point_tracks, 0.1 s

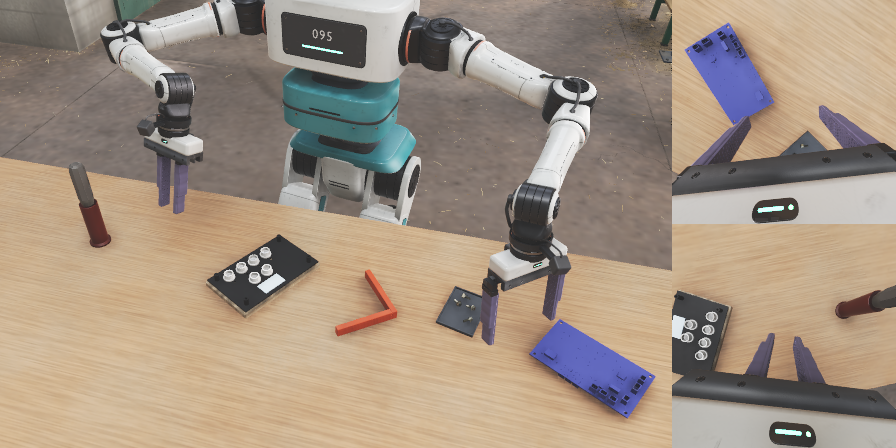R -364 -45 1264, -16 88 45, -82 -37 43, 35. L 339 184 1055, 7 84 54, -91 28 -30, 128. Base. Camera 893, 1 -77 -64
0: (172.0, 152.0, 1.210)
1: (179.3, 207.2, 1.252)
2: (161.8, 198.4, 1.276)
10: (525.1, 271.3, 0.991)
11: (485.0, 336.2, 1.033)
12: (550.1, 310.0, 1.078)
base: (0.000, 0.000, 0.000)

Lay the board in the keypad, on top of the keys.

10: (555.8, 278.6, 0.976)
11: (520.8, 348.3, 1.013)
12: (577.9, 312.5, 1.069)
